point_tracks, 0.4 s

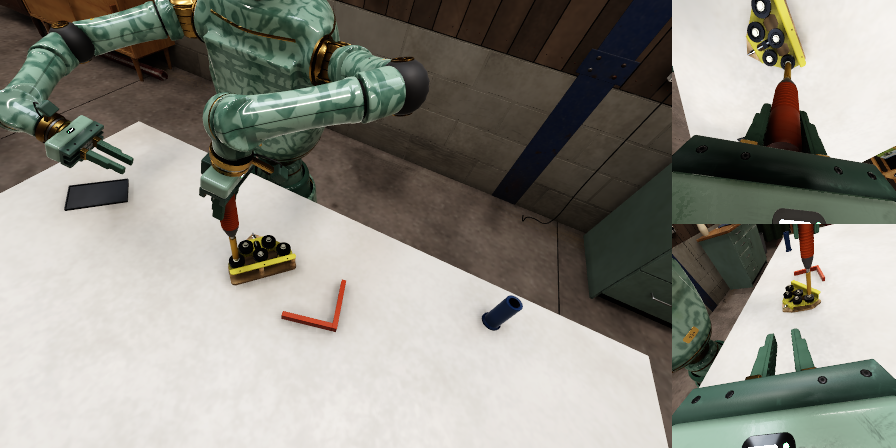R -486 -137 708, 83 46 33, -16 75 -64, 22. L -223 -36 621, -35 56 75, -28 70 -65, 36. Base. Camera 711, 14 -64 -75
0: (63.3, 133.8, 0.668)
1: (127.3, 157.3, 0.721)
2: (116.4, 168.6, 0.694)
10: (229.5, 162.6, 0.531)
11: (216.2, 214.5, 0.603)
12: (230.7, 195.8, 0.639)
base: (0.000, 0.000, 0.000)

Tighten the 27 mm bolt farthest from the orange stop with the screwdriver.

0: (63.4, 133.8, 0.668)
1: (127.4, 157.2, 0.721)
2: (116.5, 168.6, 0.694)
10: (230.4, 167.5, 0.540)
11: (218.4, 216.5, 0.614)
12: (230.2, 201.0, 0.645)
